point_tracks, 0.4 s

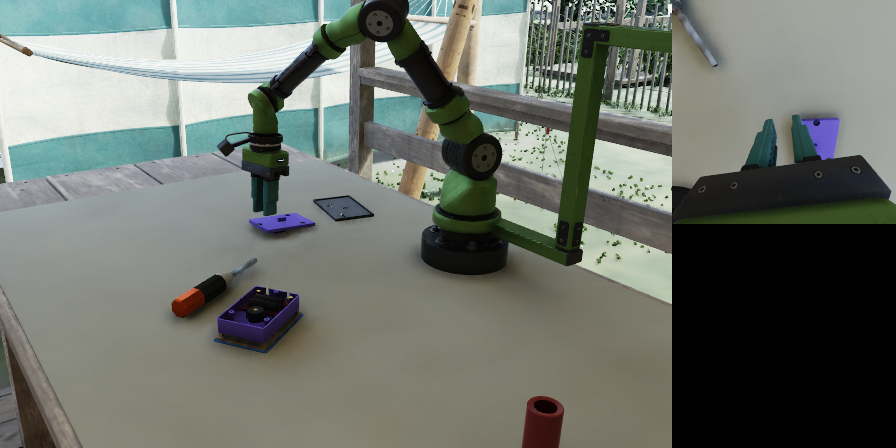R -147 -34 1422, -4 95 30, -69 -25 68, 24. Camera 548, 1 -94 -35
0: (264.3, 149.0, 1.386)
1: (270.4, 208.9, 1.407)
2: (257.0, 204.0, 1.437)

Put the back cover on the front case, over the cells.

0: (280.5, 145.0, 1.463)
1: (283.8, 202.0, 1.483)
2: (272.7, 196.8, 1.516)
